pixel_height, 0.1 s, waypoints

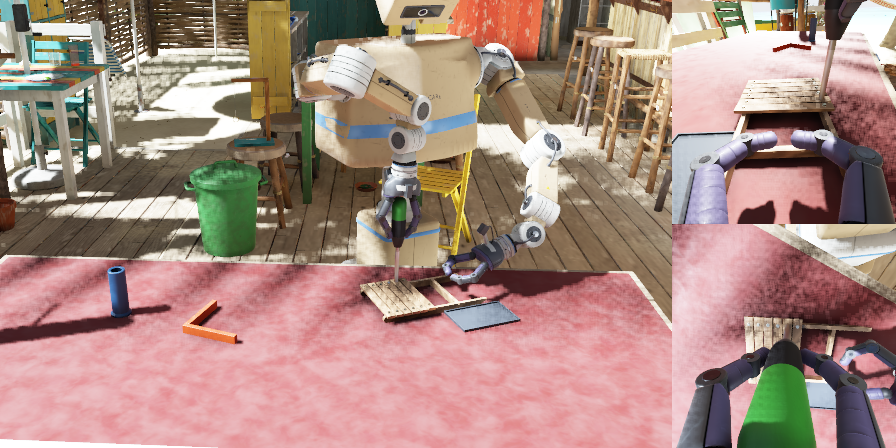R 154 671 1617, -6 100 -1, 94 6 35, 28, tips 0 -22 146, 0 23 146. L 277 775 1587, -88 34 -32, -35 0 94, 12, tips 0 15 130, 0 -14 130. Base. Camera 828, 0 37 93, 100 0 0

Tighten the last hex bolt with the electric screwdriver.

R397232157501500499485t500527487i500460479 L447276053500500500501t500500500i500500500 B500500501
